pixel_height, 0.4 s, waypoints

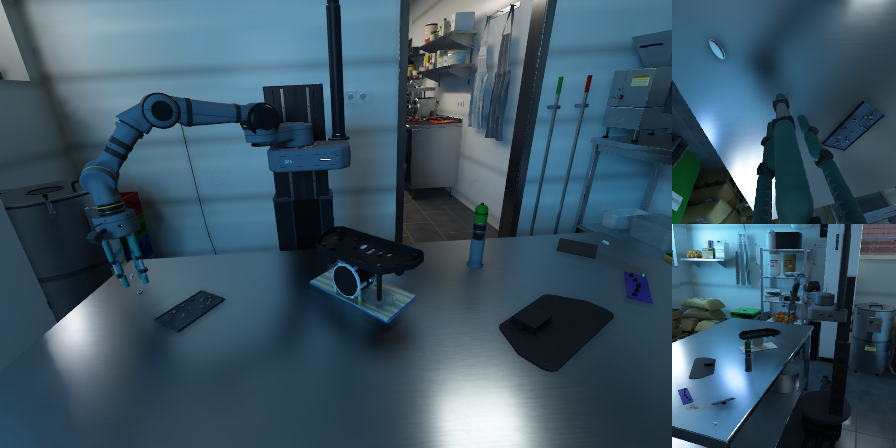R -600 466 807, 10 99 -9, 74 -2 67, 44. Base. Camera 512, -2 37 93, 100 5 0

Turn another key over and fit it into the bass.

R136279043511518511500 B500500500
